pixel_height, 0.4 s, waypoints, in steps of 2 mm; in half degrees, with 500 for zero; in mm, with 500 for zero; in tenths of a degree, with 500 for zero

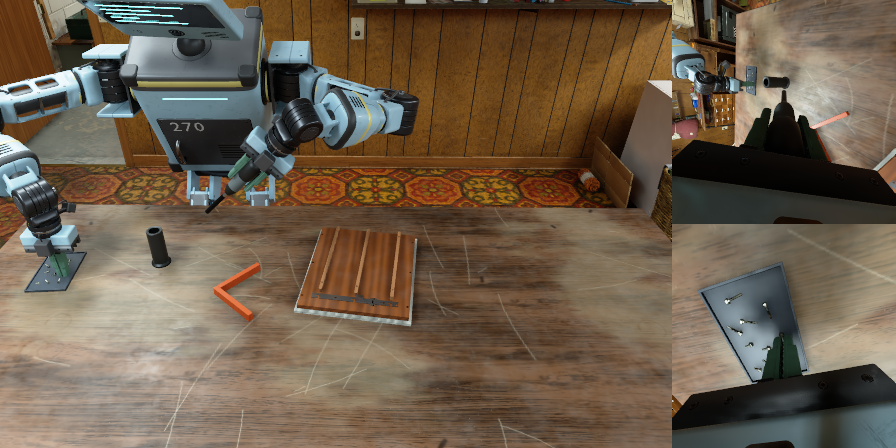R -671 812 990, 1 100 0, 100 -1 0, 2. L -217 582 1034, -70 71 8, 71 70 -7, 36. Base. Camera 1587, 0 56 83, 100 0 0

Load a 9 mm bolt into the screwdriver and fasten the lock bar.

R070237435502545486498 L240178503500500500464 B500500500
